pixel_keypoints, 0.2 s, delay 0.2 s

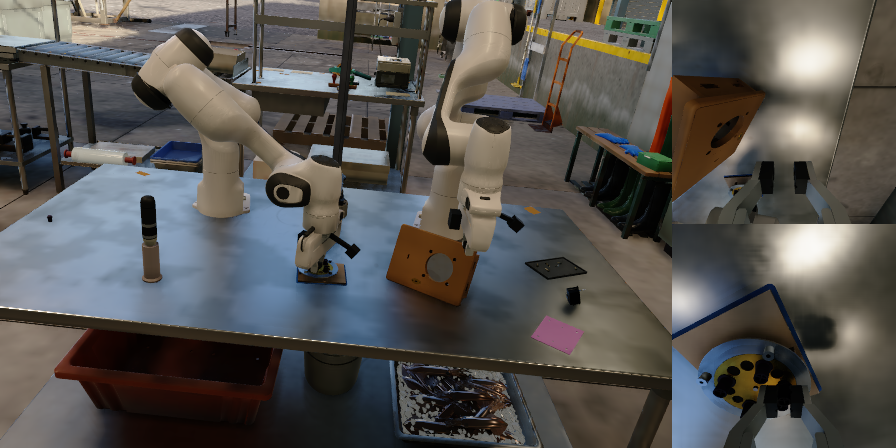R -49 106 1386, -8 91 40, -38 35 -86, 10. L 298 51 1215, -8 91 41, -6 41 -91, 17. Camera 1460, 9 -91 -40

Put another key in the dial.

R482499501481559498478565504 L640458500
